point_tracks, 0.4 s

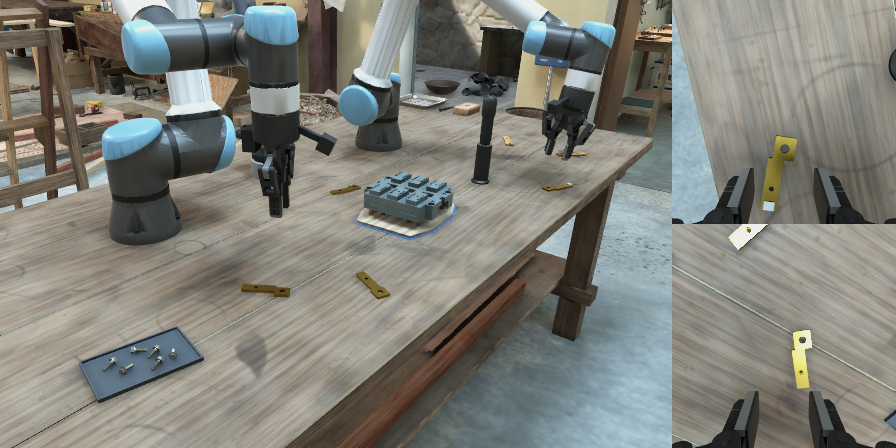R -94 -42 924, 0 91 42, -19 41 -89, 34. L 557 -189 1385, -19 92 33, -61 -38 70, 40. Camera 520, 1 -91 -42
0: (275.2, 126.9, 0.874)
1: (282.8, 191.8, 0.948)
2: (273.8, 203.7, 0.900)
10: (574.2, 99.4, 1.345)
11: (547.6, 144.0, 1.406)
12: (569.0, 150.8, 1.364)

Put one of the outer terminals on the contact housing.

0: (256.0, 171.9, 0.887)
1: (262.7, 232.7, 0.961)
2: (256.9, 246.6, 0.912)
10: (573.6, 108.1, 1.359)
11: (548.4, 152.1, 1.422)
12: (567.4, 158.8, 1.375)
